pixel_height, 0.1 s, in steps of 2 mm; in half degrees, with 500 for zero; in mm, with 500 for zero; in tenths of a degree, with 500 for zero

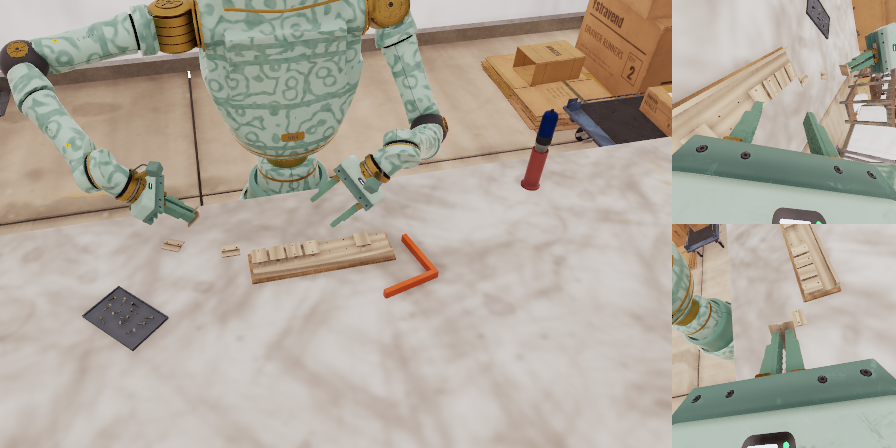R -317 843 921, 70 69 17, 18 6 -98, 6. L -20 838 930, -75 64 -17, -63 -59 51, 58. Base. Camera 1711, 0 69 73, 100 0 0

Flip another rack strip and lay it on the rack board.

R210207441502500482494 L328203442510490521500
